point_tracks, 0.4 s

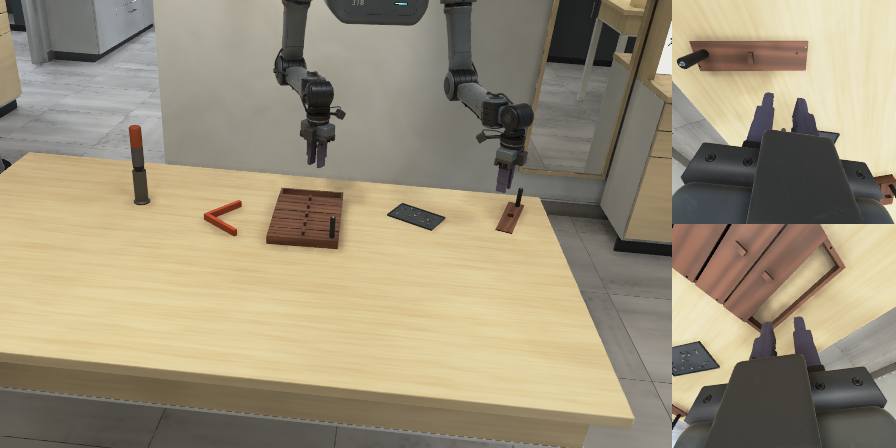R -59 -187 1920, -6 88 48, -80 -33 50, 25. L 485 -110 1857, -5 88 48, -57 37 -73, 26. Base. Camera 893, 6 -88 -48
0: (317.0, 122.2, 1.863)
1: (321.2, 162.6, 1.908)
2: (309.4, 158.4, 1.931)
10: (510.1, 146.0, 1.799)
11: (499.7, 187.4, 1.840)
12: (505.7, 182.3, 1.873)
base: (0.000, 0.000, 0.000)

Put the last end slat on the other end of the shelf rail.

0: (317.0, 122.2, 1.863)
1: (321.2, 162.5, 1.909)
2: (309.5, 158.4, 1.931)
10: (510.1, 146.1, 1.799)
11: (499.7, 187.5, 1.840)
12: (505.8, 182.3, 1.873)
base: (-0.003, -0.001, 0.059)
